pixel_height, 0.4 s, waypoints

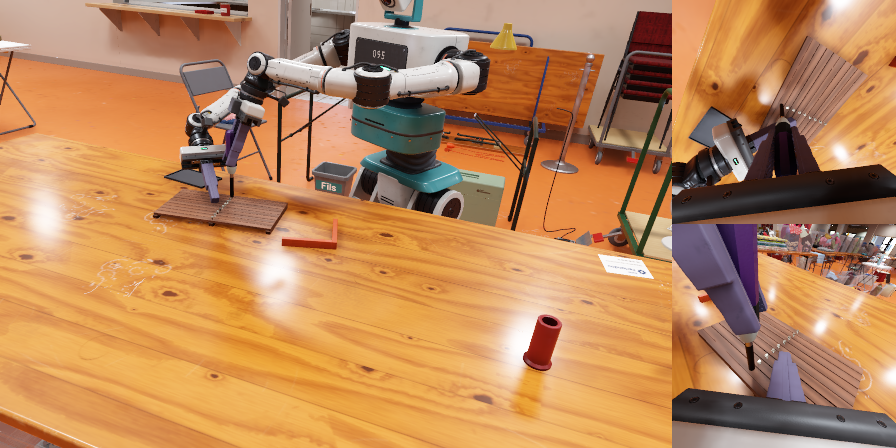R -292 538 1214, 35 53 -77, -91 -1 -42, 0. L -256 440 1247, -32 94 -14, 43 1 -90, 27. Base. Camera 570, 3 44 90, 100 -7 0

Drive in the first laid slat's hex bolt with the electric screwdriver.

R214197029501500500501 L229160125500499499473 B500500500
